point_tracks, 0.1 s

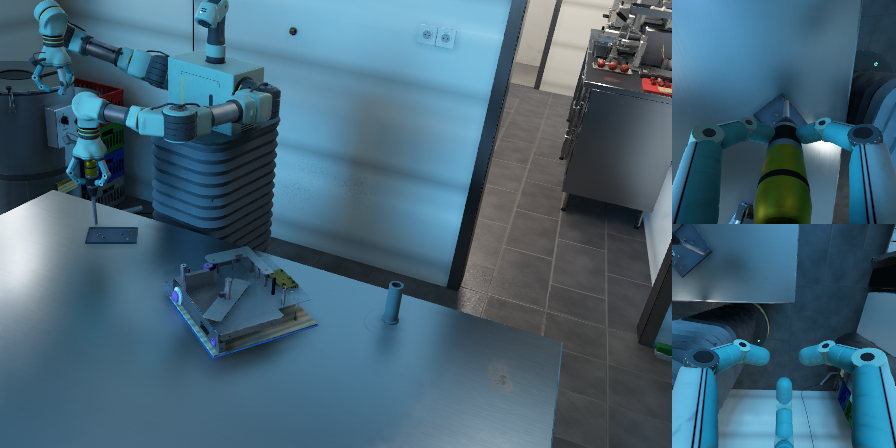R -892 -423 2086, -11 88 46, -65 -41 64, 36, tips 0 -26 133, 23 13 133, -22 13 133. L -735 -123 1955, -13 88 45, -7 -46 88, 28, tips 0 23 132, 19 -9 132, -20 -10 132. Base. Camera 1025, 11 -88 -46
0: (53.6, 53.6, 2.031)
1: (60.2, 93.6, 2.068)
2: (53.7, 88.6, 2.104)
3: (0.000, -0.026, 0.133)
4: (0.023, 0.013, 0.133)
5: (-0.022, 0.013, 0.133)
10: (88.7, 144.8, 1.901)
11: (92.7, 178.9, 1.976)
12: (88.4, 185.4, 1.934)
13: (0.000, 0.023, 0.132)
14: (0.019, -0.009, 0.132)
15: (-0.020, -0.010, 0.132)
base: (0.000, 0.000, 0.000)

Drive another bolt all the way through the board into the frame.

0: (53.6, 53.6, 2.031)
1: (60.2, 93.5, 2.068)
2: (53.7, 88.6, 2.104)
4: (0.023, 0.014, 0.133)
10: (89.3, 144.1, 1.898)
11: (90.7, 179.4, 1.966)
12: (91.7, 183.9, 1.939)
13: (0.000, 0.004, 0.118)
14: (-0.001, 0.006, 0.114)
15: (-0.004, 0.002, 0.120)
